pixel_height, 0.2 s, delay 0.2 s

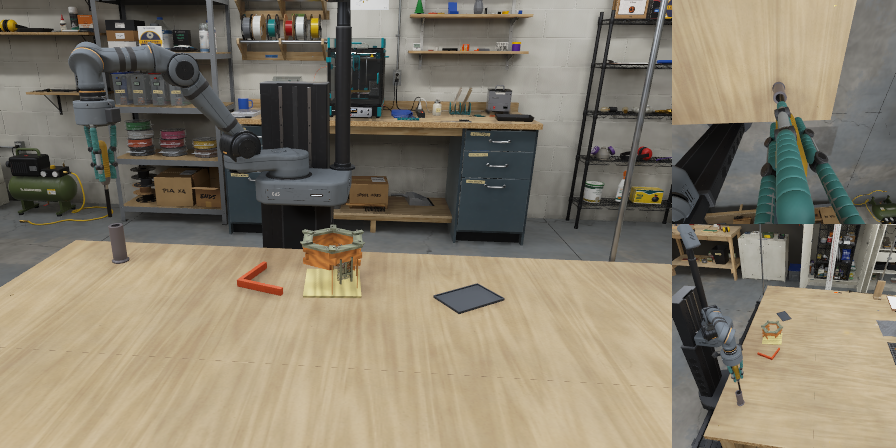R -632 334 1345, 1 100 -3, -79 -1 -61, 30. Base. Camera 595, 0 33 94, 100 0 0

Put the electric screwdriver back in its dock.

R106176252500500500490
